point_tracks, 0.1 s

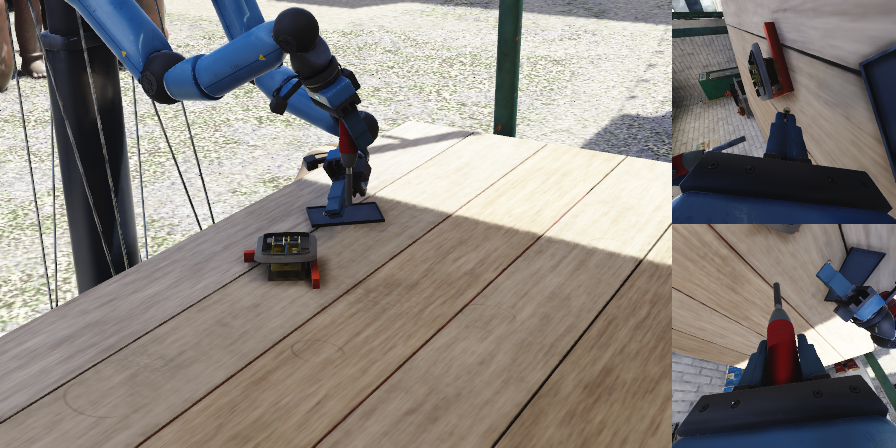R 37 -151 1627, 45 71 54, -45 -34 82, 38. L -1 -27 1783, -23 75 -62, 46 65 61, 3. Base. Camera 740, -2 -92 -39
0: (324.3, 80.9, 1.562)
1: (364.1, 140.3, 1.603)
2: (348.4, 131.5, 1.650)
10: (348.4, 163.8, 1.858)
11: (337.0, 212.6, 1.790)
12: (331.5, 204.7, 1.776)
base: (0.000, 0.000, 0.000)

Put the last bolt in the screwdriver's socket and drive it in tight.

0: (324.0, 80.3, 1.561)
1: (362.5, 138.9, 1.606)
2: (349.4, 131.6, 1.646)
10: (346.9, 166.4, 1.856)
11: (336.1, 213.0, 1.782)
12: (333.7, 205.4, 1.768)
